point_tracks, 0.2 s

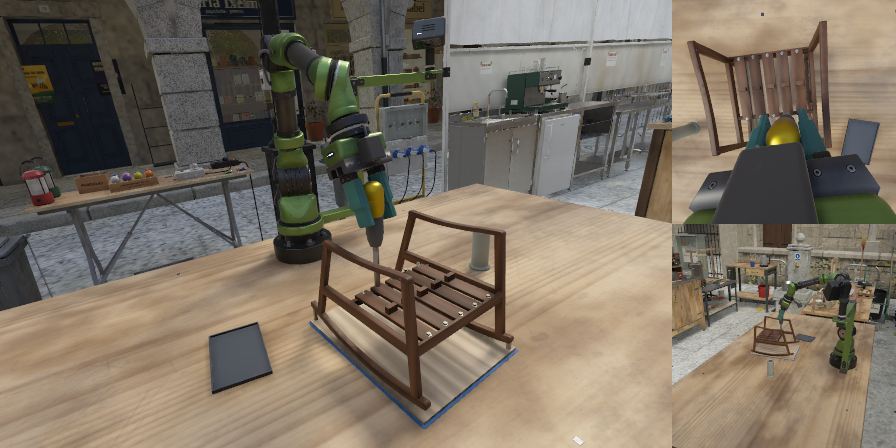R 63 -14 538, 32 95 4, -77 29 -56, 39. Camera 416, -9 -93 -35
0: (351.2, 140.9, 0.533)
1: (388.1, 209.1, 0.555)
2: (361.7, 219.2, 0.522)

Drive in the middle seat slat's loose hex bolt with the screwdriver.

0: (351.4, 144.5, 0.535)
1: (386.1, 213.1, 0.554)
2: (364.2, 221.7, 0.526)
